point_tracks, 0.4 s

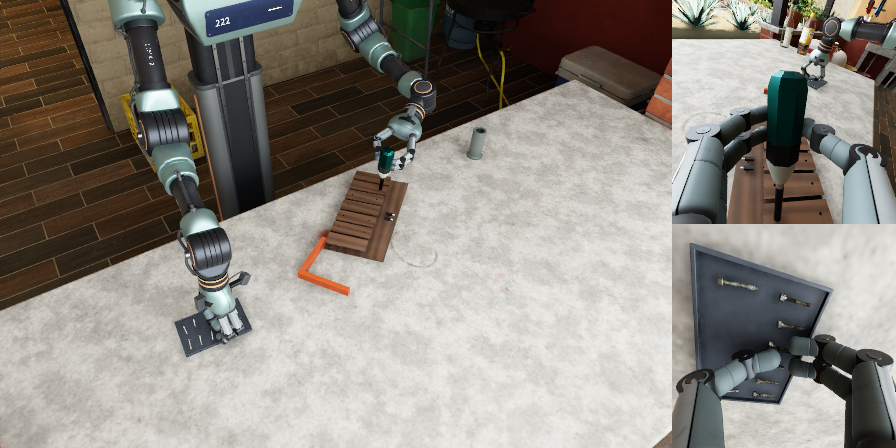R -249 237 1120, -3 81 59, 73 42 -54, 6, tips 0 -12 129, 12 11 130, -12 11 131. L 130 -163 1304, -46 78 -42, -89 -43 17, 27, tips 0 23 145, 12 -20 146, -12 -21 146. Base. Camera 964, 0 -71 -70
0: (214.5, 291.5, 1.050)
1: (216.8, 328.8, 1.127)
2: (224.0, 335.1, 1.113)
3: (0.000, -0.012, 0.129)
4: (0.012, 0.011, 0.130)
5: (-0.012, 0.011, 0.131)
10: (405.4, 125.2, 1.354)
11: (377.9, 154.7, 1.308)
12: (394.6, 162.3, 1.300)
13: (0.000, 0.023, 0.145)
14: (0.012, -0.020, 0.146)
15: (-0.012, -0.021, 0.146)
base: (0.000, 0.000, 0.000)

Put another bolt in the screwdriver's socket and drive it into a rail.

0: (214.6, 292.1, 1.052)
1: (216.9, 329.3, 1.129)
2: (224.1, 335.7, 1.115)
4: (0.012, 0.011, 0.131)
5: (-0.012, 0.010, 0.131)
10: (406.6, 124.4, 1.335)
11: (381.4, 157.5, 1.295)
12: (392.9, 163.0, 1.291)
13: (0.000, -0.005, 0.132)
14: (0.012, 0.000, 0.138)
15: (-0.012, -0.002, 0.139)
